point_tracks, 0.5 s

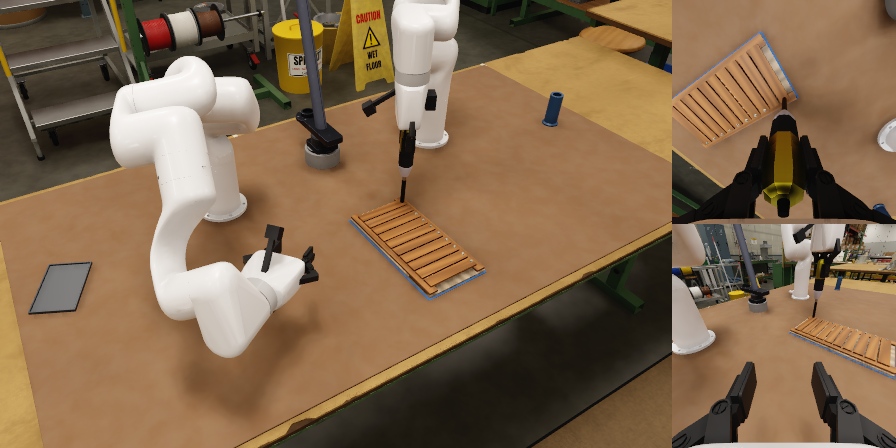R -87 58 1118, 33 -45 83, 94 21 -26, 60. L 167 -198 1333, 1 77 64, -2 -64 77, 33. Camera 900, -1 -77 -64
0: (264.1, 285.8, 1.018)
1: (272.0, 248.3, 1.128)
2: (309.5, 257.4, 1.107)
10: (410.2, 91.0, 1.257)
11: (405.1, 132.4, 1.354)
12: (407.7, 144.2, 1.313)

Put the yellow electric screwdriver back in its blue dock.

0: (264.2, 285.8, 1.018)
1: (272.0, 248.3, 1.128)
2: (309.5, 257.4, 1.107)
10: (423.3, 51.4, 1.203)
11: (417.6, 100.7, 1.288)
12: (420.0, 104.9, 1.273)
